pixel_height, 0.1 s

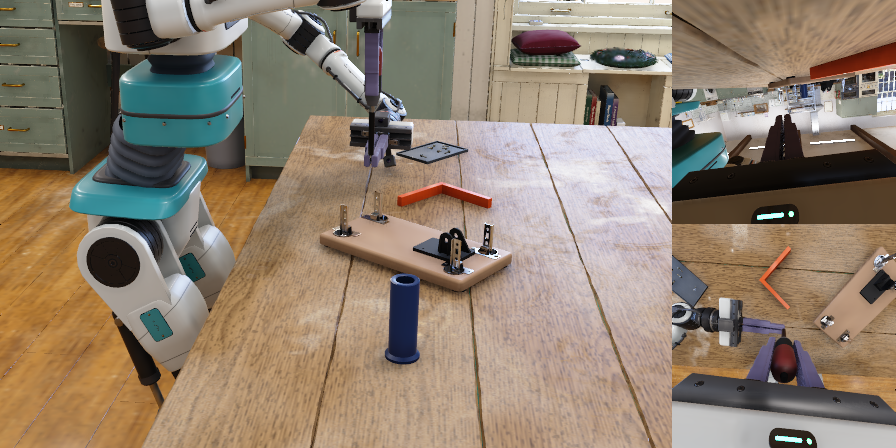R 75 384 1699, 1 100 0, -18 0 -98, 33. L 75 532 1711, -18 9 -98, 98 1 -19, 3. Base. Camera 619, 0 36 93, 100 -1 0

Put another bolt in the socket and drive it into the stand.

R373085236500500500467 L370158088500500500514 B500500500
